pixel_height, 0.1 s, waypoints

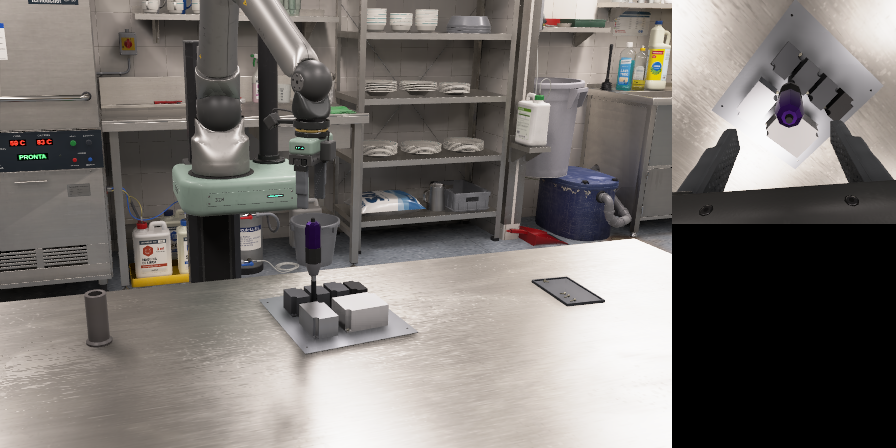R -43 337 1304, 1 100 -1, 35 1 94, 76. Base. Camera 595, 0 29 96, 100 -2 0

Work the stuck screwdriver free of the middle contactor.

R311199252502495500484 B500500500
